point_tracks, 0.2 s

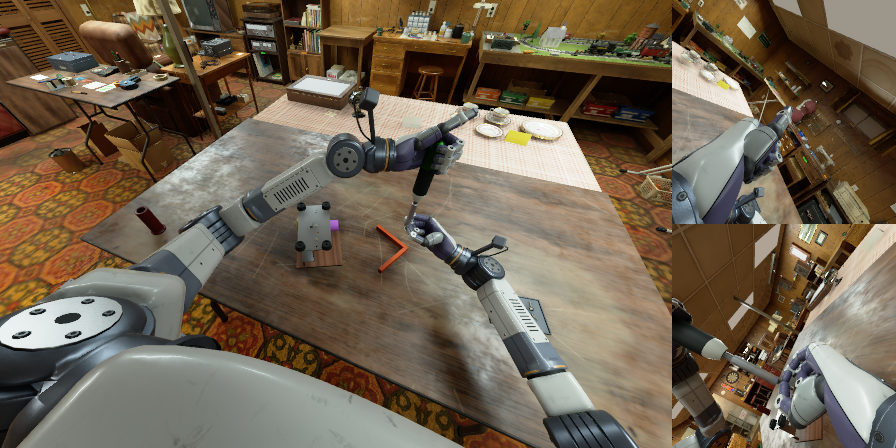R 174 6 603, -98 -14 -15, 0 -76 65, 0, tips 18 41 106, 19 54 108, 6 45 63, -10 43 57, -22 42 51. L 235 -109 400, 80 48 -36, -60 63 -49, 0, tips 65 -95 79, 22 -35 63, 5 -32 65, -11 -31 64, -28 -42 73. Base. Head 22 49. Camera 649, 0 -65 -76
0: (444.4, 231.5, 0.621)
1: (403.1, 228.5, 0.596)
2: (401.6, 222.5, 0.609)
3: (0.018, 0.041, 0.106)
4: (0.019, 0.054, 0.108)
5: (0.006, 0.045, 0.063)
6: (-0.010, 0.043, 0.057)
7: (-0.022, 0.042, 0.051)
10: (408.2, 135.4, 0.444)
11: (470.0, 162.6, 0.396)
12: (473.7, 156.8, 0.405)
13: (0.065, -0.095, 0.079)
14: (0.022, -0.035, 0.063)
15: (0.005, -0.032, 0.065)
16: (-0.011, -0.031, 0.064)
17: (-0.028, -0.042, 0.073)
base: (0.000, 0.000, 0.000)
head: (0.384, 0.862)

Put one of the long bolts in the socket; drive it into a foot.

0: (443.6, 233.1, 0.626)
1: (402.4, 230.2, 0.602)
2: (401.0, 224.3, 0.615)
3: (0.020, 0.056, 0.098)
4: (0.023, 0.038, 0.094)
6: (-0.011, 0.043, 0.057)
7: (-0.022, 0.041, 0.052)
10: (408.2, 135.1, 0.443)
11: (470.1, 162.3, 0.395)
12: (473.8, 156.5, 0.405)
13: (0.064, -0.096, 0.080)
14: (0.022, -0.039, 0.059)
15: (0.005, -0.037, 0.059)
16: (-0.012, -0.034, 0.060)
17: (-0.028, -0.041, 0.072)
head: (0.382, 0.862)
